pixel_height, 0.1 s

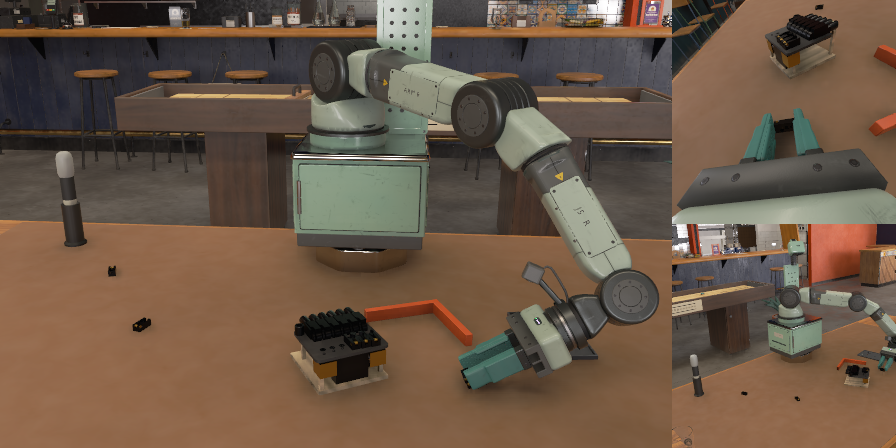R 187 479 791, -88 47 -2, -2 0 100, 28. Camera 502, 0 32 95, 100 0 0

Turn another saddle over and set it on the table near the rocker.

R472370022500500500515
